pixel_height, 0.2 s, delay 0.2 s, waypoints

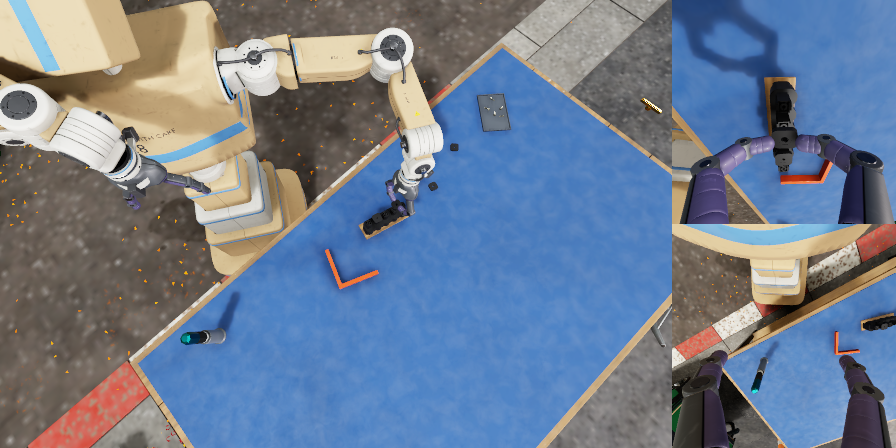R -377 668 255, 0 100 0, 98 0 20, 126, tips 0 -74 146, 0 74 147. L 131 1027 353, -13 98 -17, 51 -9 -85, 21, tips 0 20 129, 0 -18 131. Base. Camera 1136, -5 96 28, 100 5 0

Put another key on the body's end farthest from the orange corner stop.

R169196468 L401203091501504497486t500497498i500506498 B500500500
